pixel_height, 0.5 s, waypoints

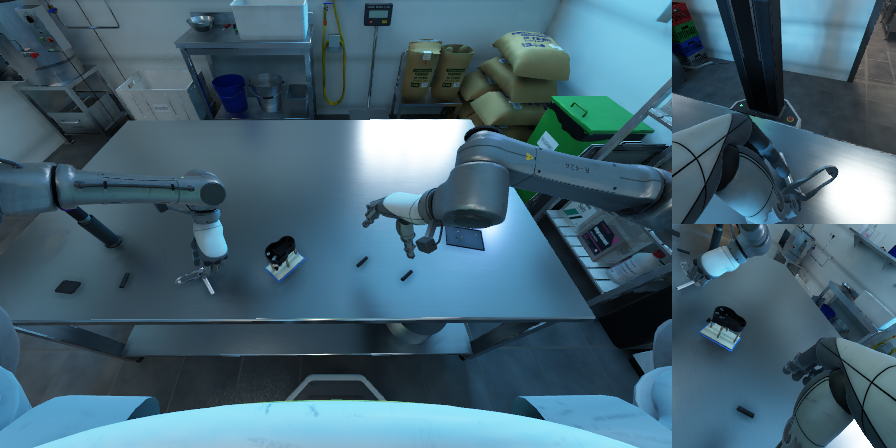R 117 462 319, 0 100 0, -64 0 77, 104, tips 9 -10 133, 25 112 135, 7 113 135, -11 113 131. L -369 610 321, -50 86 -11, -60 -25 76, 12, tips 15 -31 134, 16 -71 136, 7 -47 80, -11 -44 71. Base. Head 0 52. Camera 665, 0 79 61, 100 0 0

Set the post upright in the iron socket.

R386236203500500500500t500500500 L199269047500500499500t500499500i500502500m500500500r500500500 B500500500
